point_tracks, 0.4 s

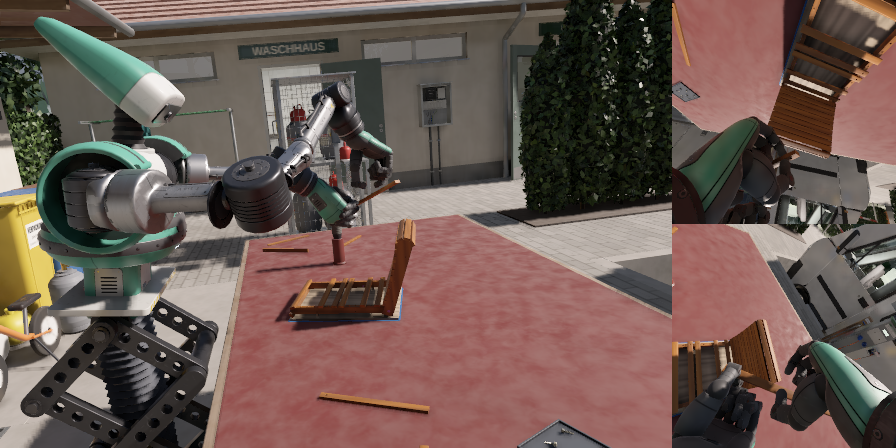R 79 -77 1040, 6 99 12, 82 -12 56, 13, tips 17 28 107, 17 67 108, 6 43 74, -10 40 66, -21 39 60. L 48 -40 1097, 77 -7 63, -30 -92 26, 0, tips 18 -36 106, 19 -52 107, 7 -45 63, -10 -43 56, -22 -42 51. Base. Camera 481, -9 -97 -22
0: (367.1, 135.3, 1.025)
1: (364.2, 189.7, 1.031)
2: (375.4, 188.6, 1.049)
3: (0.017, 0.028, 0.107)
4: (0.017, 0.067, 0.108)
5: (0.006, 0.043, 0.074)
6: (-0.010, 0.040, 0.066)
7: (-0.021, 0.039, 0.060)
10: (314.9, 209.2, 1.021)
11: (354.0, 202.6, 1.099)
12: (356.6, 210.2, 1.094)
13: (0.018, -0.036, 0.106)
14: (0.019, -0.052, 0.107)
15: (0.007, -0.045, 0.063)
16: (-0.010, -0.043, 0.056)
17: (-0.022, -0.042, 0.051)
base: (0.000, 0.000, 0.000)

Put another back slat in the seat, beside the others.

0: (367.2, 144.3, 1.024)
1: (363.8, 198.7, 1.030)
2: (374.9, 197.5, 1.048)
3: (0.017, 0.028, 0.106)
5: (0.006, 0.044, 0.073)
10: (315.0, 209.3, 1.021)
11: (354.1, 202.6, 1.099)
12: (356.7, 210.3, 1.094)
13: (0.019, -0.040, 0.105)
14: (0.020, -0.047, 0.104)
16: (-0.011, -0.043, 0.056)
17: (-0.021, -0.041, 0.051)
